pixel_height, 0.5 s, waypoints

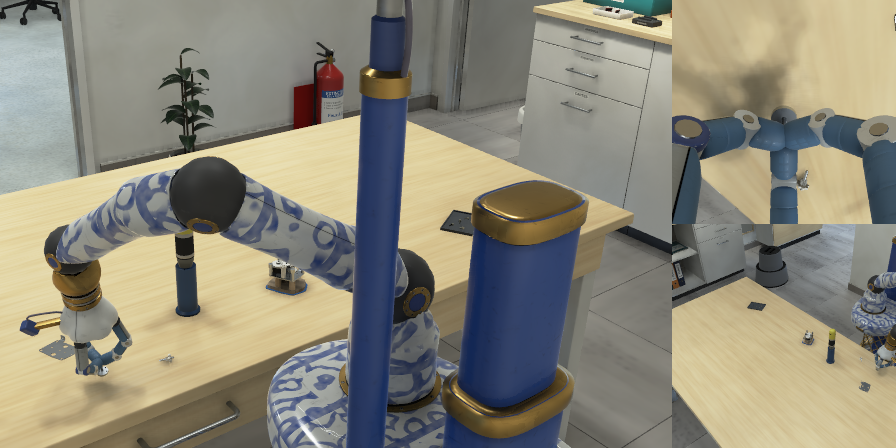R -370 845 1194, 4 97 22, 19 -22 96, 0, tips 0 -6 132, 6 3 133, -7 4 133. Base. Camera 884, 1 43 90, 100 -3 0

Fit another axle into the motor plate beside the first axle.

R117327092497487498500t500508494i487492487m512494490
